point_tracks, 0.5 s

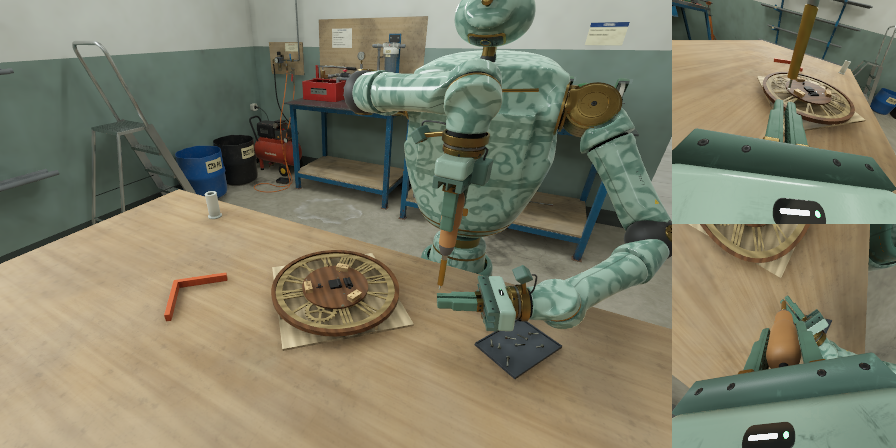R 203 -9 615, 2 87 49, 59 -40 70, 35. L 216 155 706, -98 2 21, 17 -48 86, 5. Base. Camera 578, -1 -87 -49
0: (461.9, 151.2, 0.557)
1: (445.2, 224.0, 0.596)
2: (456.3, 211.8, 0.634)
10: (506.4, 301.5, 0.681)
11: (441.6, 295.8, 0.716)
12: (442.7, 303.9, 0.695)
base: (0.000, 0.000, 0.000)

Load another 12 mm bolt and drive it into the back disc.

0: (452.7, 148.3, 0.565)
1: (437.9, 219.0, 0.608)
2: (447.2, 209.5, 0.639)
10: (513.8, 299.2, 0.676)
11: (447.9, 295.2, 0.718)
12: (449.5, 305.9, 0.691)
